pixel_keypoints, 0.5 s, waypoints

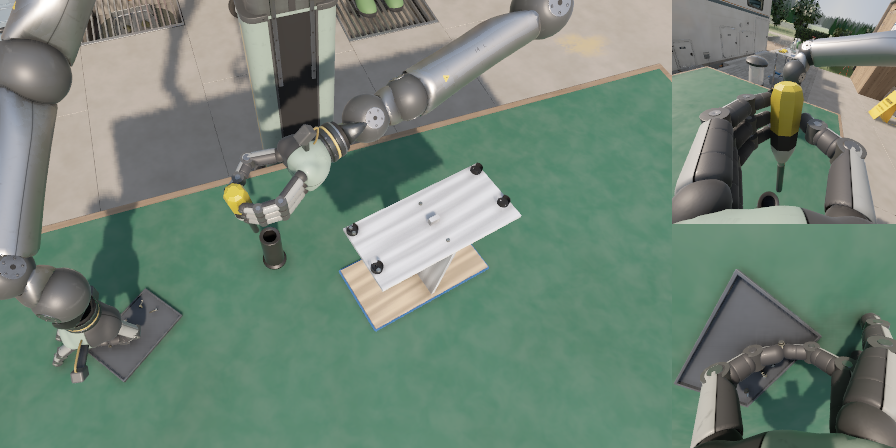R -415 218 869, -11 50 86, -98 9 -18, 0, tips 0 -9 127, 23 87 141, 0 6 129, -23 87 141. L -139 -37 715, -80 57 -19, -60 -76 25, 27, tips 0 24 144, 23 -21 146, 0 -20 146, -23 -20 147. Base. Camera 1634, 2 -49 -87

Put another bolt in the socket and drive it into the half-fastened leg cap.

R249638485280669488264672486t500504500i500493504m500494497r500493504 L472398499401450497413474502t500476491i500513496m500513496r500516494
